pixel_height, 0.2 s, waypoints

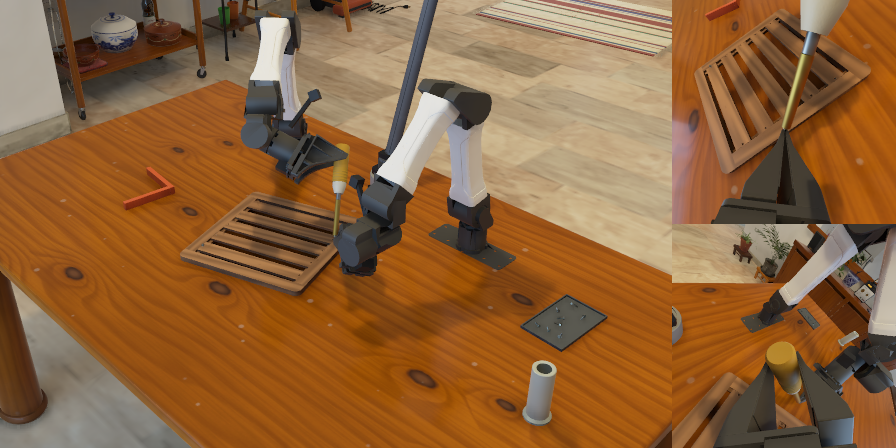R 0 828 1578, 87 38 -30, 4 -67 -74, 31. L -12 957 1447, -51 69 51, 86 40 33, 1. Camera 1026, -1 54 84, 100 2 0

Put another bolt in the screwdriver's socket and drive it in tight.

R341156195497498500490 L336239069500500500499
